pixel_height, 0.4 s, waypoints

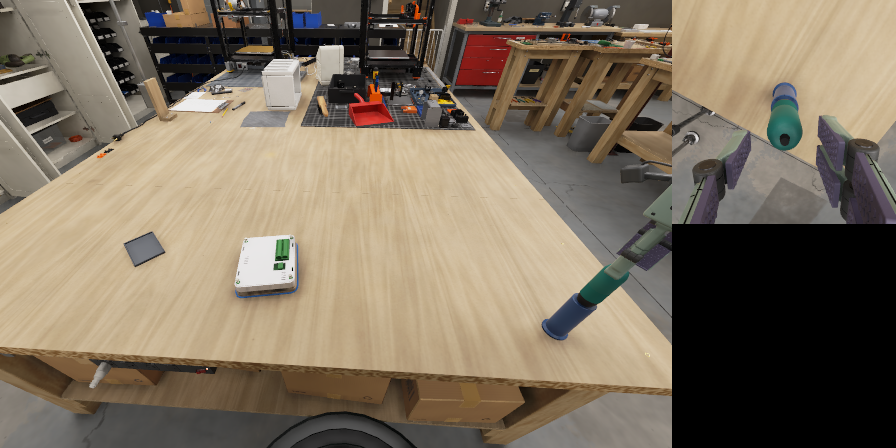R 476 336 290, 0 100 0, 89 0 45, 54. Base. Camera 565, 0 66 75, 100 0 0

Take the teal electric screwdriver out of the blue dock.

R598288153
